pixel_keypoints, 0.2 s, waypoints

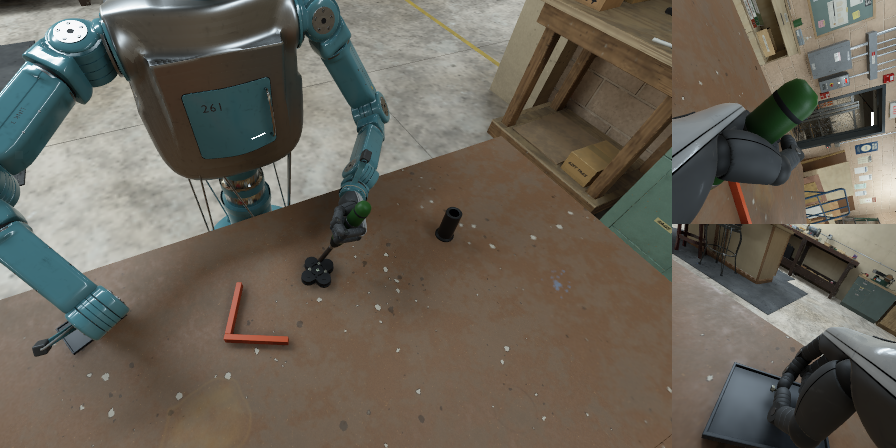R -529 199 754, -34 64 69, -55 -73 41, 0, tips 18 40 105, 20 52 108, 7 44 64. L -21 15 688, -71 27 -65, -50 -84 20, 0, tips 35 -64 102, 20 -38 67, 5 -38 66. Base. Camera 744, 3 -61 -79

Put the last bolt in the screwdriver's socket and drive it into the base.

R242592493253644492250629495t500504498i500496497m500501499 L529487499486503500491516500t499499499i502492491m501490493 B500500500
